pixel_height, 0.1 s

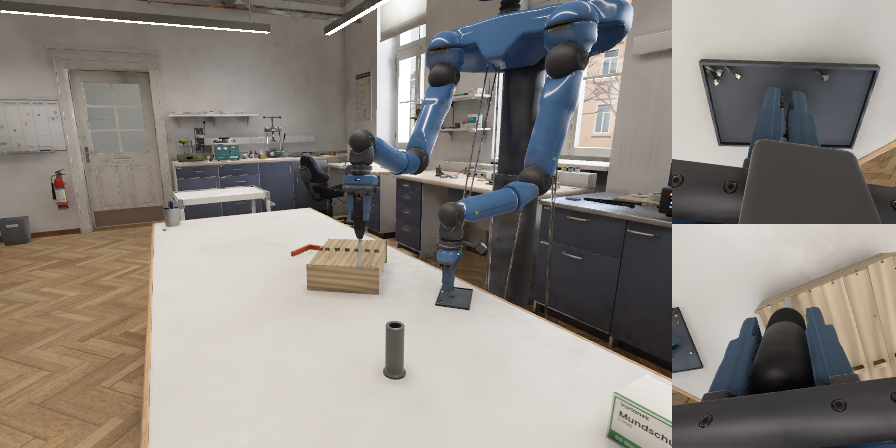R 63 251 1160, -6 98 -18, -92 2 40, 36. L 330 466 1119, 0 100 0, 51 -1 86, 8. Base. Camera 501, 0 23 97, 100 2 0

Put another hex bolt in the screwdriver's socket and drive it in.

R358218243500500499491 L447286035500500500501
